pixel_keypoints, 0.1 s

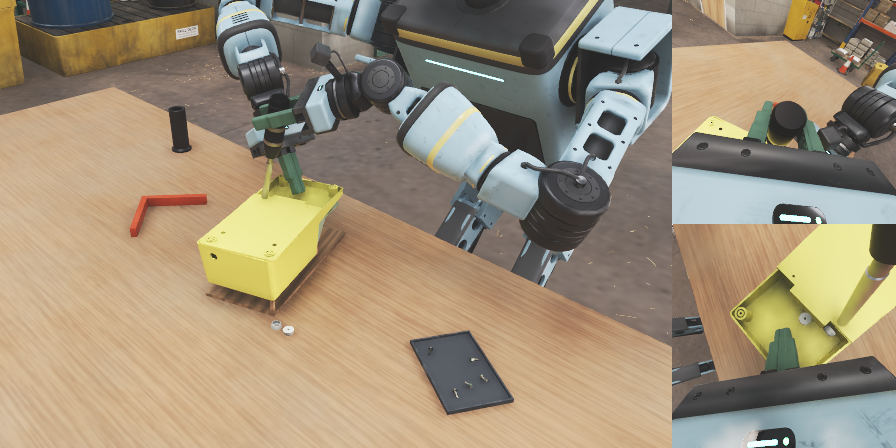R -70 -67 1195, 32 95 3, -81 29 -50, 0. L -115 -173 1058, -93 16 34, 19 -58 79, 32. Base. Camera 656, 0 -86 -51

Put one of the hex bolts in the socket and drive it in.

R441360505465451506456456507 L498317502432338490428347514 B500500500
